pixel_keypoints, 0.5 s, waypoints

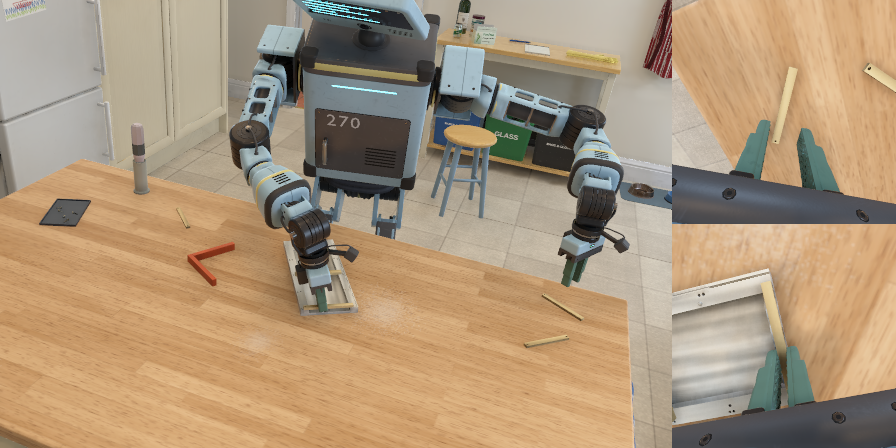R -32 186 1472, 12 85 52, 20 49 -85, 8. L 572 133 1544, -8 87 48, -80 23 -55, 30. Base. Camera 1665, 8 -87 -48

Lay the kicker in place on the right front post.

R478556500483609506487628495 L746516500 B500500500
